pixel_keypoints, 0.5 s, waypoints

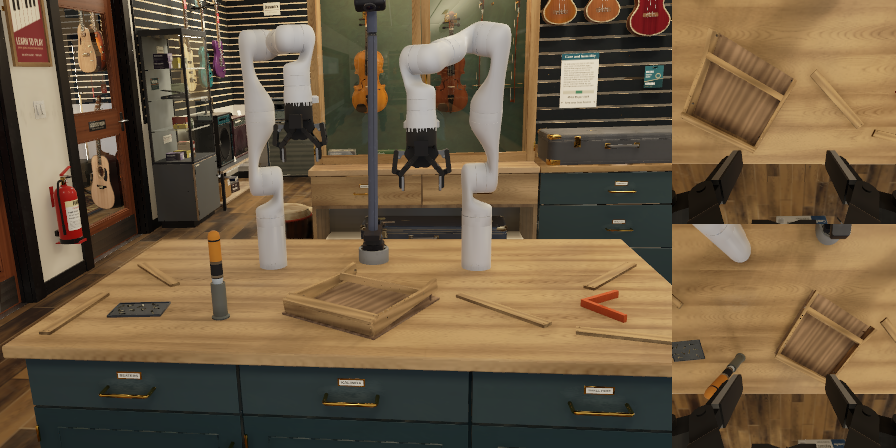R -95 -181 1699, 4 97 24, 99 0 -14, 85. L 216 -96 1582, 4 97 24, 99 0 -14, 85. Camera 633, -4 -97 -24

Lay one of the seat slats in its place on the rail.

L593377500612446503574448497
